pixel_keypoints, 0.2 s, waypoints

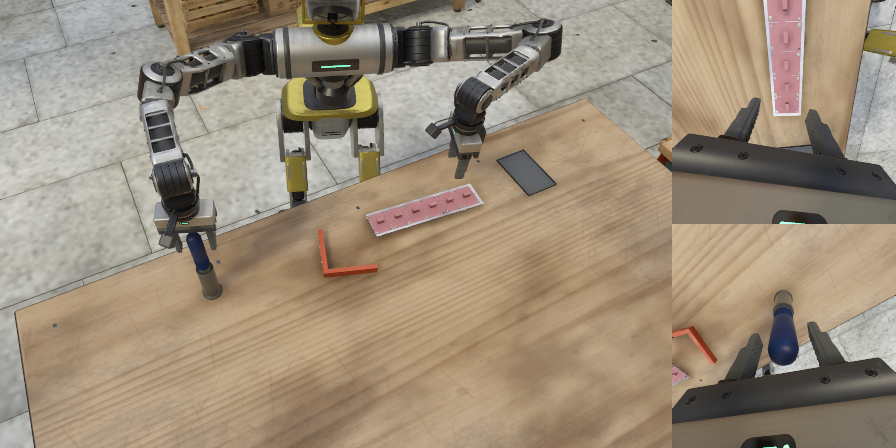R -294 43 1122, -1 60 80, -100 7 -6, 60. L 291 -147 1293, -1 60 80, -10 -80 59, 60. Base. Camera 1876, 0 -60 -80

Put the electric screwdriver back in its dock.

R345462478 L628354500 B500500500
